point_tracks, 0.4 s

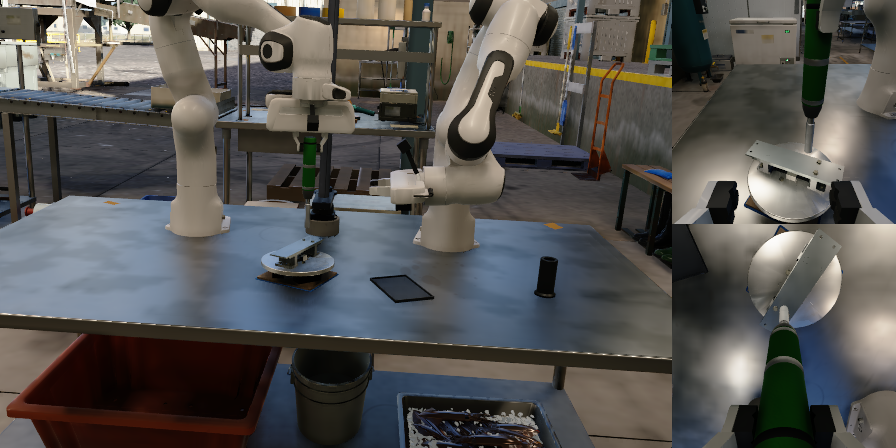R -60 -179 1523, -5 96 28, -100 -2 -9, 30. L 89 -83 1499, -100 1 8, 8 -26 96, 54. Camera 1309, 4 -96 -27
0: (310.8, 92.5, 1.490)
1: (319.7, 145.8, 1.526)
2: (298.1, 145.1, 1.521)
10: (427.7, 185.2, 1.489)
11: (374.6, 182.9, 1.534)
12: (373.9, 189.7, 1.463)

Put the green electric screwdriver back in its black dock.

0: (303.8, 89.5, 1.467)
1: (305.6, 143.1, 1.506)
2: (298.1, 143.5, 1.494)
10: (393.6, 181.1, 1.506)
11: (342.1, 176.9, 1.554)
12: (339.7, 184.1, 1.475)
